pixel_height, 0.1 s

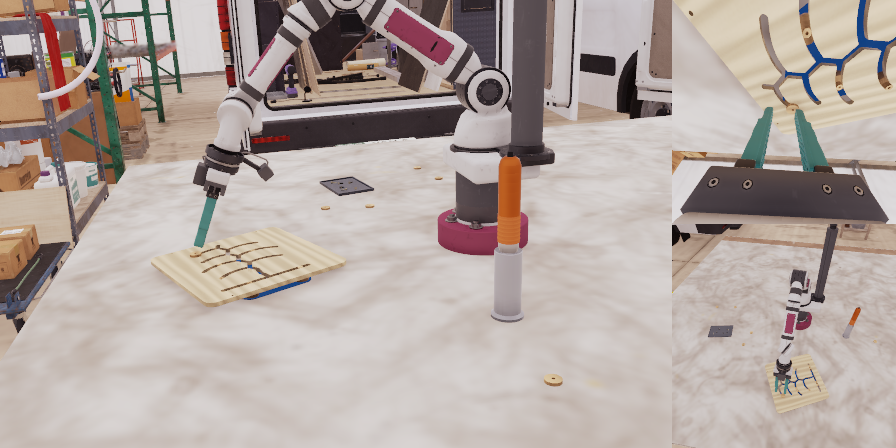R -277 388 1168, -37 93 -4, 10 0 -99, 32. Camera 443, -2 31 95, 100 6 0

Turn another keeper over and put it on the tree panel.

R213225065500503500500
